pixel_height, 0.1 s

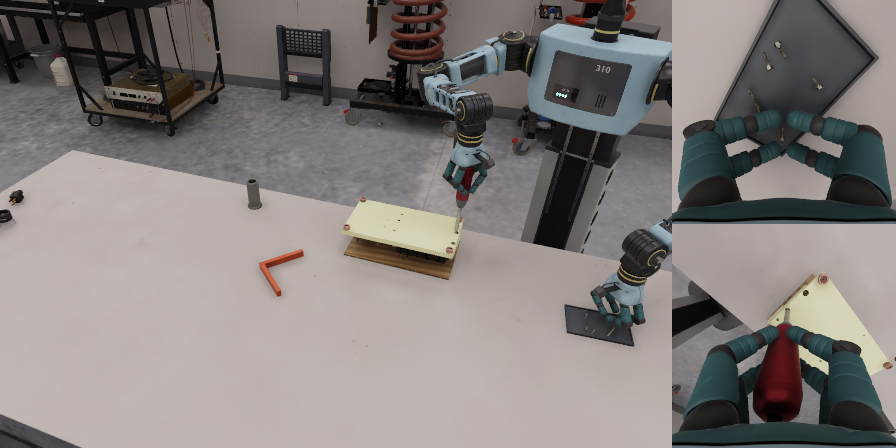R 331 688 1107, 5 100 4, -91 6 -42, 7, tips 19 -13 128, 19 11 127, -19 11 128, -19 -12 128. L 674 914 857, -3 100 -1, -31 0 95, 4, tips 19 10 109, 19 -10 109, -19 -10 109, -19 10 109. Base. Camera 929, 0 59 81, 100 0 0

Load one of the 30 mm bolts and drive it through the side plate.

R463184248500500500493t499504498i503489495m503492497r503511495 L610318014500500500499t500500500i500500500m500500500r500501500 B500500500
